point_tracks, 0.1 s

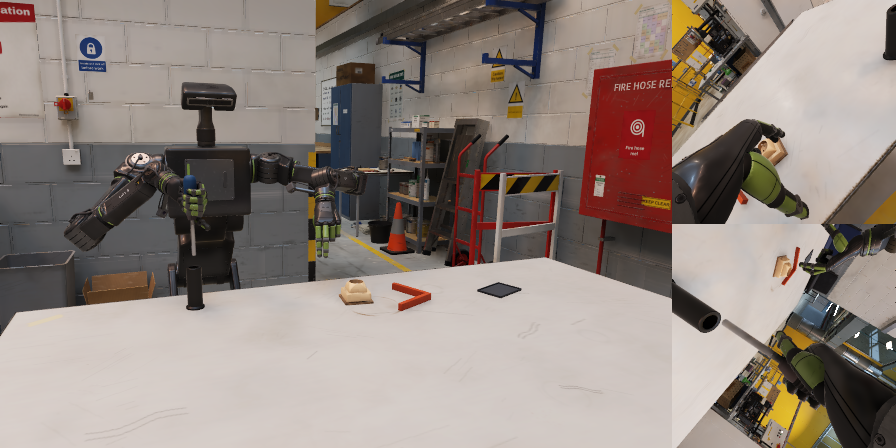R -366 -25 1217, 13 43 -89, 97 12 20, 0, tips 65 96 79, 21 36 80, 5 34 78, -12 32 73, -28 42 73. L -43 71 1448, -1 98 19, -9 -19 98, 96, tips 15 11 123, 23 -104 125, 6 -104 125, -10 -40 66, -21 -40 60. Base. Camera 468, 1 -98 -19
0: (192.9, 194.6, 1.324)
1: (182.6, 212.6, 1.215)
2: (191.0, 213.6, 1.219)
3: (0.065, 0.096, 0.079)
4: (0.021, 0.036, 0.080)
5: (0.005, 0.034, 0.078)
6: (-0.012, 0.032, 0.073)
7: (-0.028, 0.042, 0.073)
10: (320.2, 207.0, 1.425)
11: (319.0, 242.8, 1.505)
12: (321.6, 252.2, 1.391)
13: (0.015, 0.011, 0.123)
14: (0.023, -0.104, 0.125)
15: (0.006, -0.104, 0.125)
16: (-0.010, -0.040, 0.066)
17: (-0.021, -0.040, 0.060)
base: (0.000, 0.000, 0.000)

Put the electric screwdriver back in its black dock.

0: (192.7, 199.7, 1.310)
1: (182.4, 218.4, 1.201)
2: (190.9, 219.5, 1.205)
3: (0.064, 0.096, 0.080)
4: (0.021, 0.036, 0.075)
5: (0.005, 0.036, 0.071)
6: (-0.012, 0.034, 0.068)
7: (-0.028, 0.041, 0.070)
10: (320.2, 207.0, 1.425)
11: (319.0, 242.7, 1.505)
12: (321.5, 252.1, 1.391)
14: (0.024, -0.104, 0.125)
15: (0.006, -0.105, 0.125)
